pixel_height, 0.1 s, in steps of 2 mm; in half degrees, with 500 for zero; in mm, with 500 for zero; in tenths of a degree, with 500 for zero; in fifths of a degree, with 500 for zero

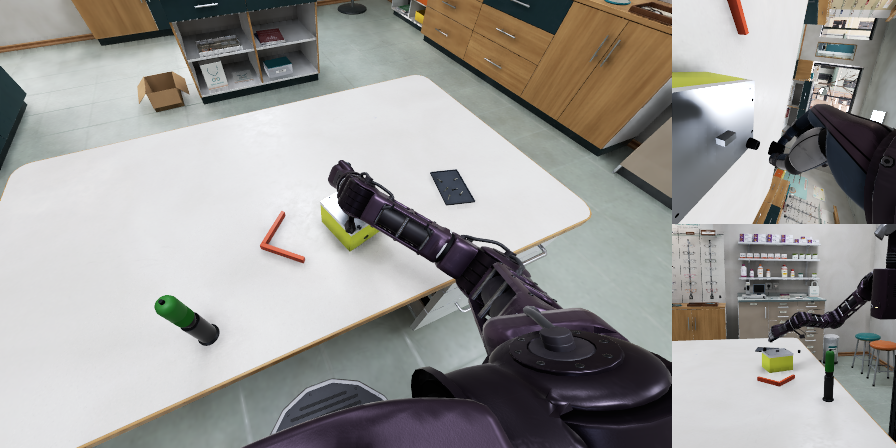R 40 507 506, 46 62 64, -81 0 58, 5, tips 13 27 105, 13 52 105, 5 38 54, -9 35 48, -18 35 44. Base. Head -18 54. Camera 1425, 0 81 59, 100 0 0

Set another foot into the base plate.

R338180456500488500495t501506499i501493498m500500500r500500500l501499501
